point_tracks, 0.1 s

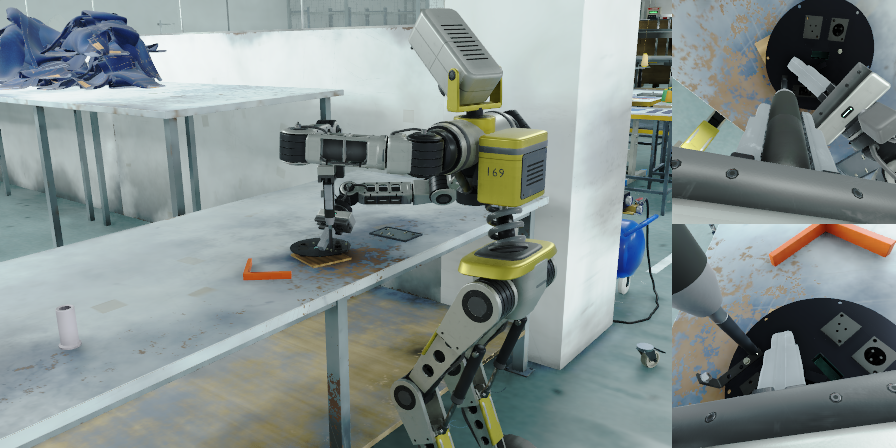R -40 63 2007, -39 76 -53, -87 -11 48, 0. L -17 -59 1951, 4 96 28, 14 -28 95, 30. Base. Camera 649, -3 -96 -27
0: (337.2, 214.0, 2.070)
1: (324.3, 244.9, 2.002)
2: (318.5, 244.0, 2.012)
10: (327.3, 161.2, 1.918)
11: (330.4, 200.2, 1.975)
12: (327.9, 204.6, 1.927)
base: (0.000, 0.000, 0.000)

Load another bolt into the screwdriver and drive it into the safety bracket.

0: (337.3, 214.4, 2.071)
1: (324.6, 245.4, 2.003)
2: (318.8, 244.6, 2.013)
10: (327.7, 160.7, 1.919)
11: (330.5, 200.2, 1.971)
12: (328.4, 203.7, 1.933)
